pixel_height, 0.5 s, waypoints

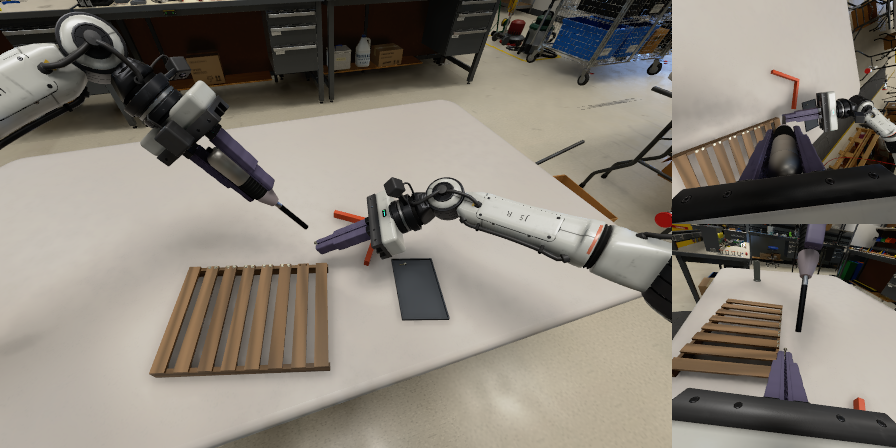R -27 460 351, -85 53 1, 1 0 100, 2. L -138 313 368, 59 81 -2, 81 -59 -2, 36. Base. Head 1 48. Camera 542, 0 74 67, 100 0 0

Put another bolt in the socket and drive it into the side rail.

R319232095501502506498 L256186230500500500490 B500500500
